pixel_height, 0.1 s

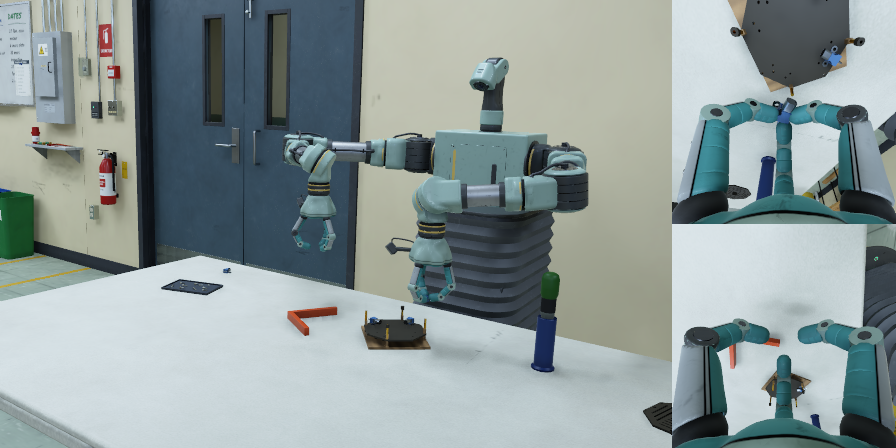R -38 389 1712, 1 100 0, 100 -1 8, 36, tips 0 -26 132, 22 12 133, -22 13 133. L 221 433 1411, 1 100 0, -25 0 97, 10, tips 0 14 132, 14 -7 133, -7 -4 132. Base. Camera 538, 1 18 98, 100 -3 0

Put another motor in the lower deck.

R317248150500500500499t500500500i500500500m500500500 L419316069499505501490t500494496i487511488m503497500
